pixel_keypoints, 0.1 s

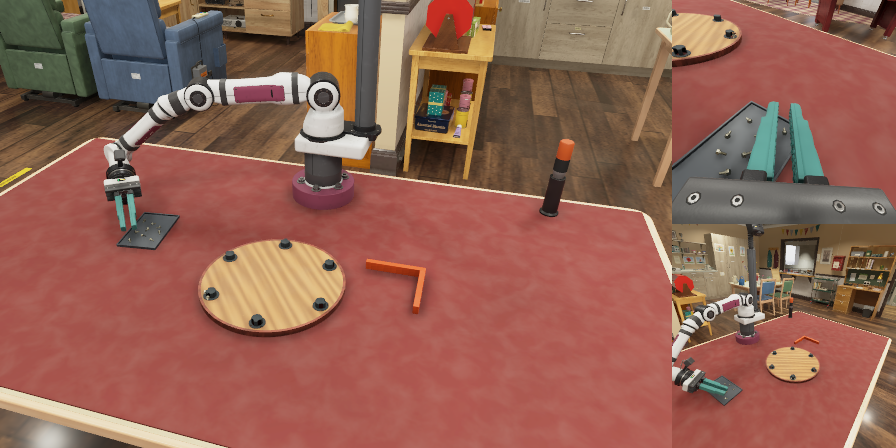R -487 1 1241, 33 76 -56, -93 17 -32, 12. Camera 724, 1 -84 -54

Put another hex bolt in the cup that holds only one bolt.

R289454509300508508286511509
